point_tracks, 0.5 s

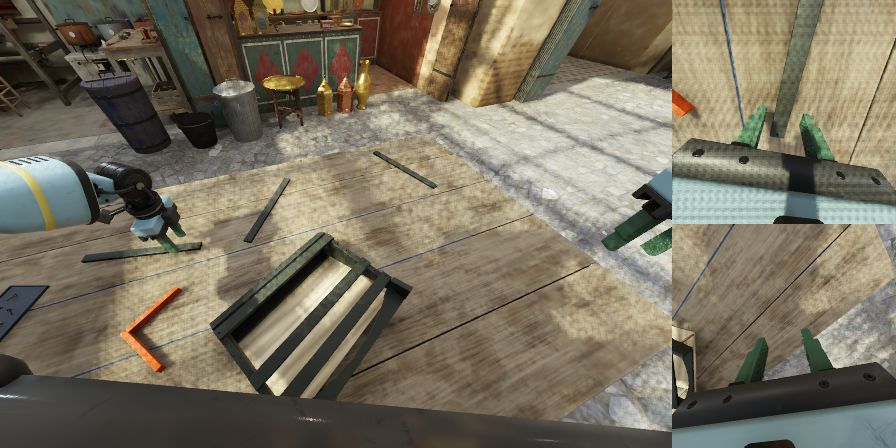R 461 31 346, 0 66 75, 99 12 -11, 46. L -443 47 625, 0 66 75, -14 -75 65, 46. Base. Head 4 49. Camera 538, 0 -66 -75
0: (738.5, 180.8, 0.256)
1: (609.8, 240.3, 0.350)
2: (657.9, 245.8, 0.343)
10: (149.2, 209.8, 0.534)
11: (179.6, 230.9, 0.646)
12: (172.1, 249.7, 0.603)
base: (0.000, 0.000, 0.000)
head: (0.071, 0.852)

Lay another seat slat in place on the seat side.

0: (738.8, 180.9, 0.256)
1: (609.9, 240.4, 0.350)
2: (658.1, 245.9, 0.342)
10: (150.5, 214.0, 0.543)
11: (180.2, 234.2, 0.655)
12: (172.8, 252.9, 0.612)
